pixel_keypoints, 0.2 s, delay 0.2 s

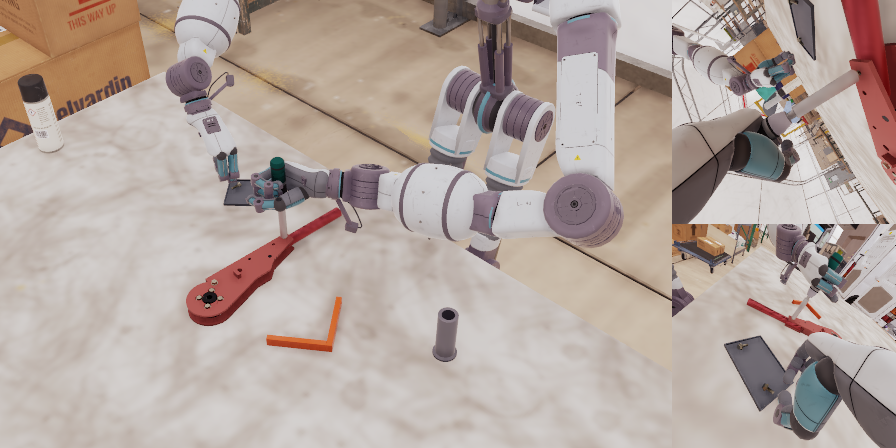R -267 -117 1901, 3 75 67, 44 59 -68, 5, tips 24 40 133, 27 76 135, 9 55 93. L -181 -53 1606, -85 35 -40, 53 59 -61, 0, tips 47 -77 128, 30 -52 80, 8 -50 80. Base. Camera 1970, -3 -75 -66

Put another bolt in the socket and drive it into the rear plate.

R384367500388424498391430501t500500500i500500501m500500501 L462435502414466502409458502t499497498i502493493m500499499 B500500500
